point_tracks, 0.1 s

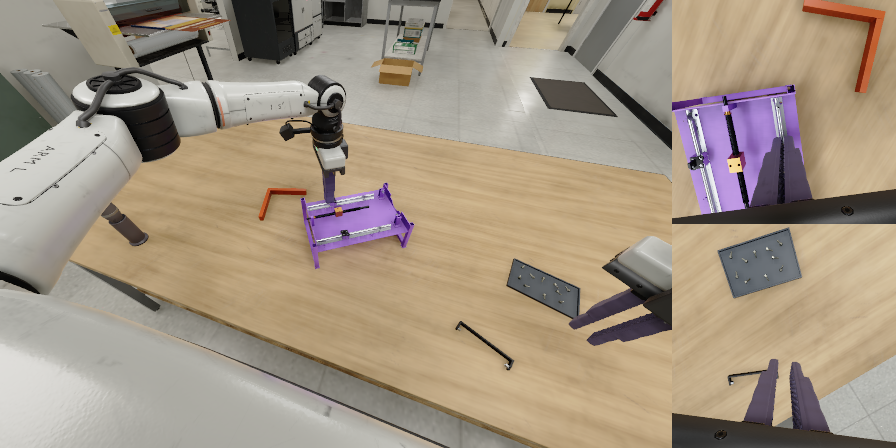R 410 170 376, 0 65 76, 49 66 -56, 17. L -19 -74 639, 0 65 76, -27 -73 63, 3. Base. Head 18 50. Camera 545, 0 -65 -76
0: (670.3, 298.7, 0.285)
1: (576.5, 318.1, 0.386)
2: (601.6, 338.9, 0.366)
10: (326.9, 158.4, 0.548)
11: (327.1, 193.3, 0.646)
12: (329.2, 198.7, 0.632)
base: (0.000, 0.000, 0.000)
head: (0.321, 0.867)

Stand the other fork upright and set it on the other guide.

10: (326.9, 158.4, 0.548)
11: (326.5, 191.7, 0.651)
12: (329.8, 200.5, 0.628)
